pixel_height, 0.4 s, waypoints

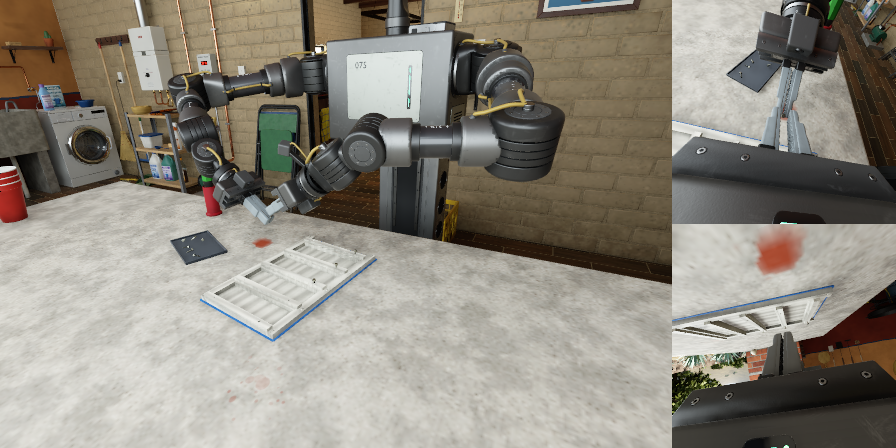R -170 305 754, 68 57 -46, 56 0 83, 2. L -144 276 736, -69 56 46, 56 0 83, 11. Base. Camera 388, -1 40 92, 100 3 0

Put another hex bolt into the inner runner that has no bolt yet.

R266216083500500500499 L271210103 B500500500
